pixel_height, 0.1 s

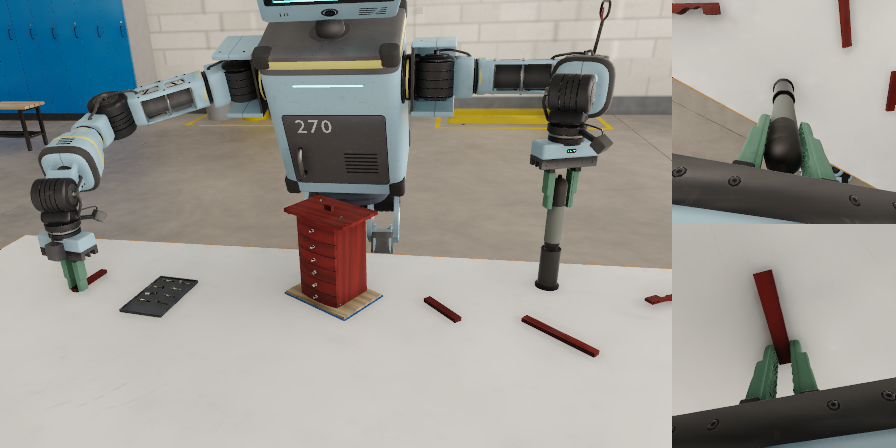R -588 562 1057, 0 100 0, 94 0 -34, 16. L 420 387 1005, -1 100 -1, -99 -1 -15, 32. Base. Camera 575, -1 38 92, 100 4 0

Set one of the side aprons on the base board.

R077283013500500500484 L557200188501500500524 B500500500
